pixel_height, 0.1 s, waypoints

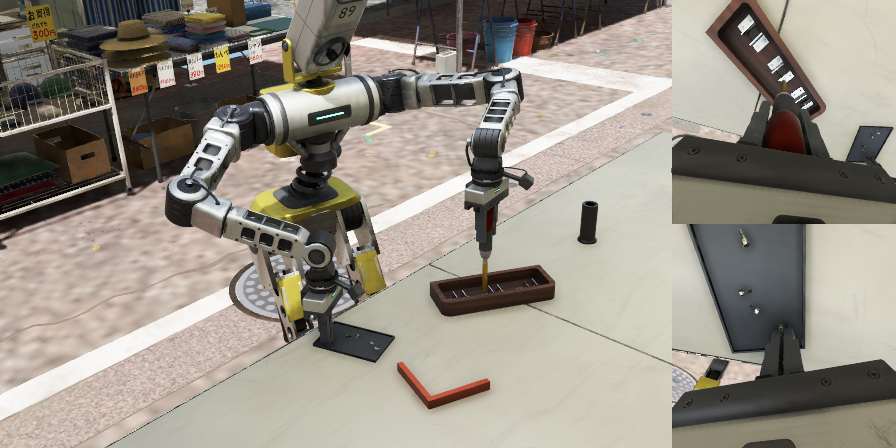R -77 914 1348, 0 100 -1, -35 -1 -94, 2. L 283 760 1486, 1 100 -1, -63 0 -77, 34. Base. Camera 930, -3 43 90, 100 6 0

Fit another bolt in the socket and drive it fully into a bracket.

R325335016501500500502 L486233167500500500490 B500500500
